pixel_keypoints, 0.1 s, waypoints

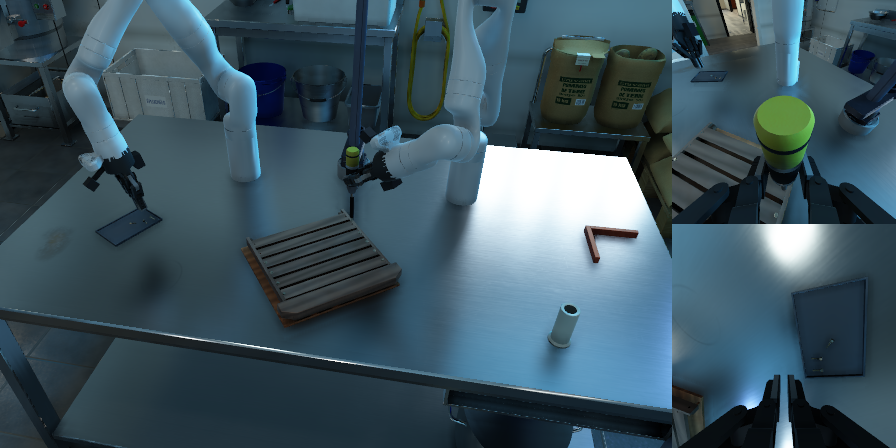R -511 -60 1405, 23 80 56, -63 -32 71, 8. L 49 -118 1330, -60 14 79, 66 -46 59, 31. Camera 914, 0 -79 -61

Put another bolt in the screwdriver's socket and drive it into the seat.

R284404518299467518297458522 L552409499521424492516428506
